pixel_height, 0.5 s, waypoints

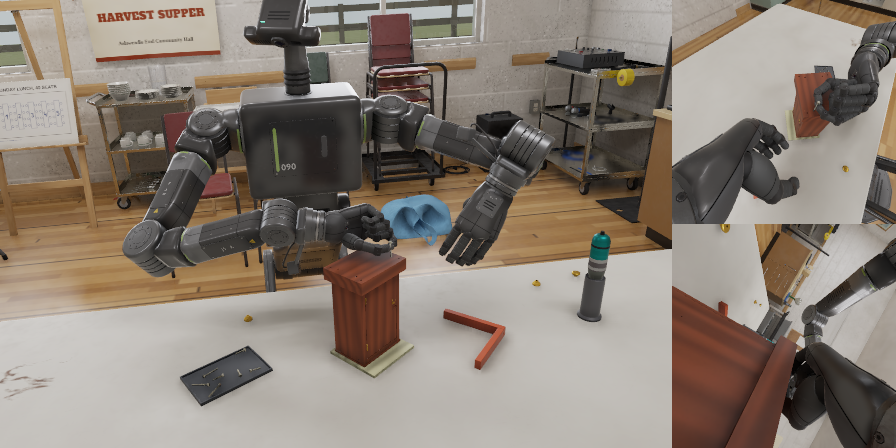R 86 440 890, 78 17 -60, 61 0 79, 0, tips 18 41 106, 19 53 107, 6 45 63, -10 44 56, -22 42 51. L 200 443 912, -27 81 52, 50 -35 79, 44, tips 15 -18 124, 21 -76 125, 4 -76 125, -13 -77 122, -28 -79 109. Base. Camera 654, -2 40 92, 100 5 0

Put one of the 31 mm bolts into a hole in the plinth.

R393252203t501506497i501495497m500500501r500500500l501500501 L451240211500500500501t500500500i500500500m500500500r500500500l500500500 B500500500
